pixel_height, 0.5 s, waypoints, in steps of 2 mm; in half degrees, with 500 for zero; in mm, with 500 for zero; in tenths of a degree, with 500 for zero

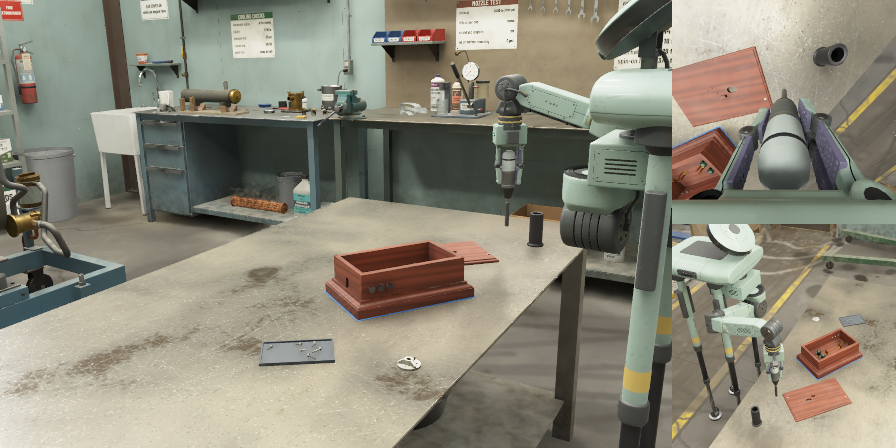R 471 373 1771, 1 100 1, 100 -1 -5, 35. Base. Camera 1359, -1 27 96, 100 3 0

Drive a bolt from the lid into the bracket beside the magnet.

R490191476499469500465
